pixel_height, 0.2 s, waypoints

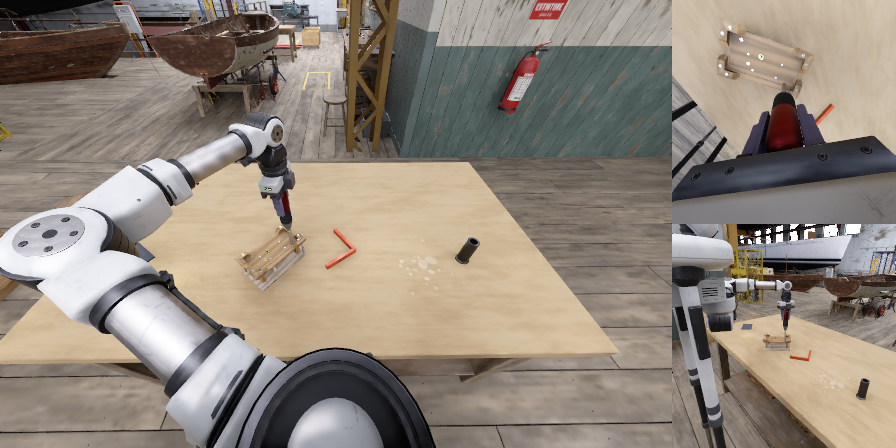R -153 434 487, 1 100 0, 15 0 99, 36. Base. Head 0 46. Camera 680, 0 72 69, 100 0 0

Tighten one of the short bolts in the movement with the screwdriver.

R282206245500500500464 B500500500
